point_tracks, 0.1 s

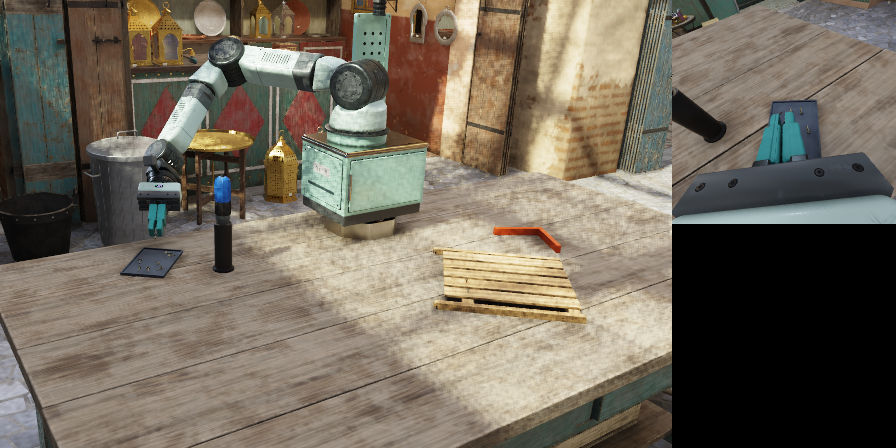R -407 11 1568, 7 77 -63, -99 -1 -11, 6. Camera 645, 4 -94 -35
0: (159.7, 188.5, 1.644)
1: (160.6, 227.9, 1.569)
2: (148.8, 227.8, 1.567)

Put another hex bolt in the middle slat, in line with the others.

0: (158.4, 166.1, 1.625)
1: (158.1, 204.8, 1.550)
2: (148.8, 204.7, 1.548)
